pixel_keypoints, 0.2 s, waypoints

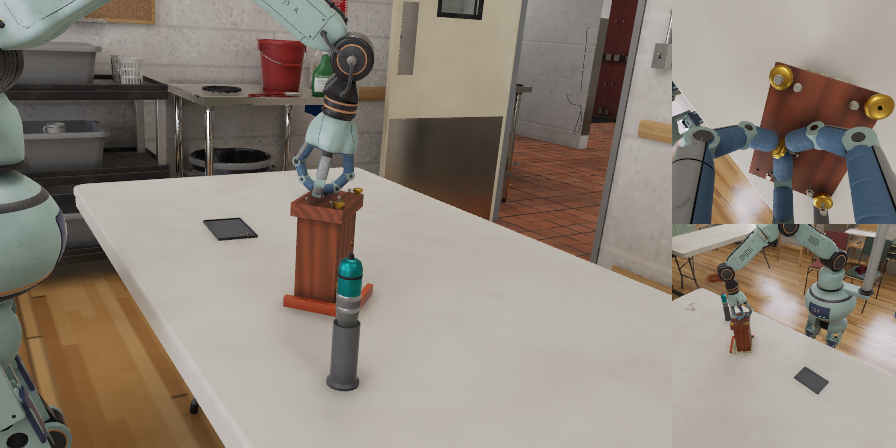R -33 -55 1167, -24 89 39, 80 41 -44, 10, tips 0 -15 132, 10 4 132, -12 6 132. Base. Camera 494, 6 -95 -29

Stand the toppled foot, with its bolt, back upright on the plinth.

R491353504478448497487452500t500504497i499499499m501497498 B500500500
